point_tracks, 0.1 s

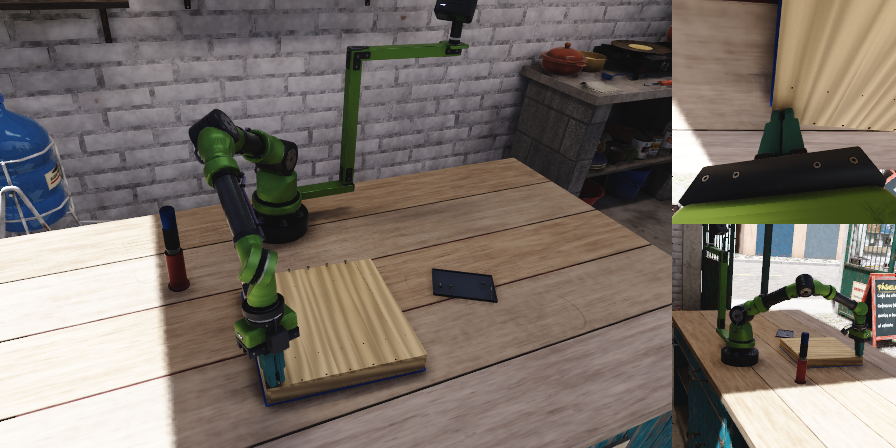R -109 265 852, 7 91 40, 81 -29 51, 6. Camera 751, 5 -84 -55
0: (264.5, 317.1, 0.804)
1: (266.6, 377.4, 0.846)
2: (279.6, 370.8, 0.859)

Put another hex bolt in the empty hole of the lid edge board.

0: (264.8, 317.2, 0.804)
1: (268.6, 376.9, 0.847)
2: (278.6, 371.8, 0.857)
